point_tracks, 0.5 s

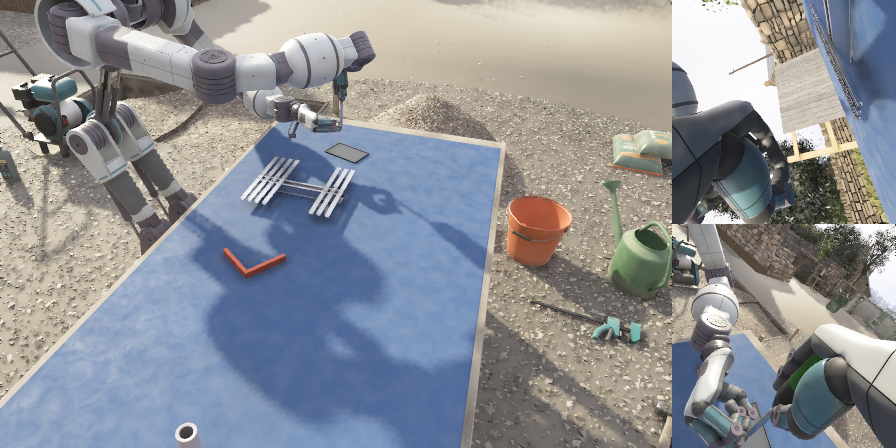R 17 -452 1763, -4 68 74, -18 -73 66, 20, tips 21 38 153, 34 76 155, 8 79 154. L 23 -349 1840, 99 11 3, 1 -34 94, 0, tips 24 -49 134, 28 -64 135, 9 -55 84. Base. Camera 968, 2 -81 -59
0: (341.8, 59.8, 1.675)
1: (341.1, 94.8, 1.750)
2: (339.0, 88.4, 1.776)
3: (0.021, 0.038, 0.153)
4: (0.034, 0.076, 0.155)
5: (0.008, 0.079, 0.154)
10: (308.0, 121.8, 1.837)
11: (341.3, 125.2, 1.849)
12: (341.3, 126.1, 1.830)
13: (0.024, -0.049, 0.134)
14: (0.028, -0.064, 0.135)
15: (0.009, -0.055, 0.084)
base: (0.000, 0.000, 0.000)

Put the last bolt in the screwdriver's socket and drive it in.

0: (339.1, 59.6, 1.676)
1: (339.3, 93.5, 1.755)
2: (340.1, 89.4, 1.772)
3: (0.022, 0.066, 0.143)
4: (0.032, 0.066, 0.151)
5: (0.008, 0.063, 0.147)
10: (307.9, 121.7, 1.836)
11: (341.2, 125.1, 1.849)
12: (341.2, 126.0, 1.830)
13: (0.025, -0.054, 0.131)
14: (0.028, -0.062, 0.134)
15: (0.009, -0.055, 0.083)
